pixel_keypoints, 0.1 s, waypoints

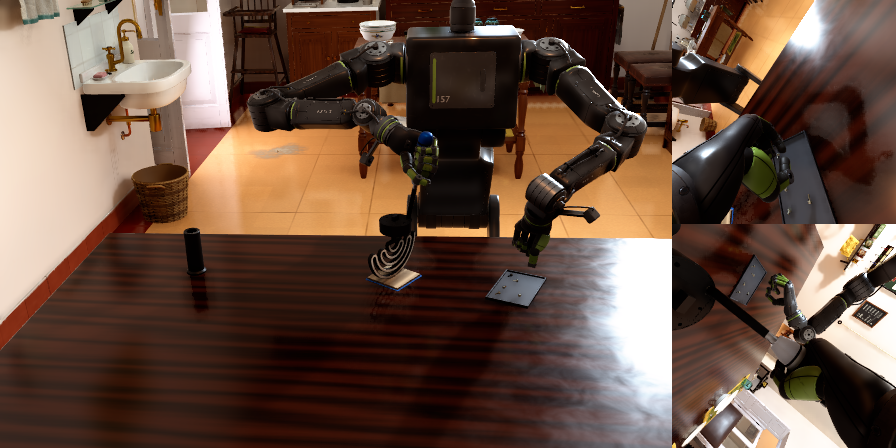R 188 -97 1577, 7 63 -78, 96 15 22, 0, tips 35 63 103, 20 37 70, 5 35 69, -9 31 66, -21 30 63. L 442 98 1686, -17 94 30, -27 25 -93, 0, tips 17 -36 106, 19 -58 108, 7 -44 74, -10 -40 66, -22 -39 60. Base. Camera 828, -4 -92 -40

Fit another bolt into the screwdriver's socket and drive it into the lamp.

R586388491589440496597444496t499502499i501508488m501510487r499509488l500509484 L706489500692565500692561500t500500500i500501499m500500500r500500500l500500500 B500499500
